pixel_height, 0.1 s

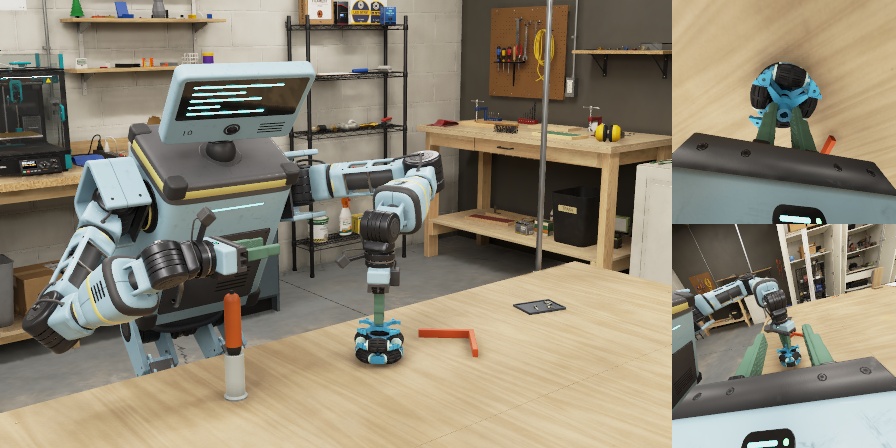R -140 388 1524, 80 0 60, 60 0 -80, 50. L 89 609 1744, -1 100 0, 11 0 99, 19. Base. Camera 707, 0 22 98, 100 1 0

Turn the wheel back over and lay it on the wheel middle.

L378318093500500500481
